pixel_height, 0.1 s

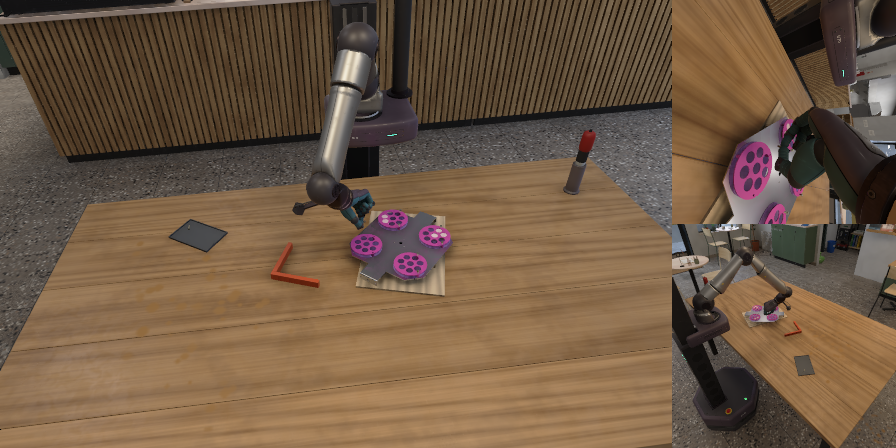R 41 798 993, 47 88 -7, 12 1 99, 0, tips 18 39 106, 19 52 108, 6 43 72, -10 41 64, -21 40 57. Base. Camera 877, -3 62 78, 100 4 0

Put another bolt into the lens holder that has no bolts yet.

R378222084500501489500t500501500i500499500m500500500r500500500l500500500
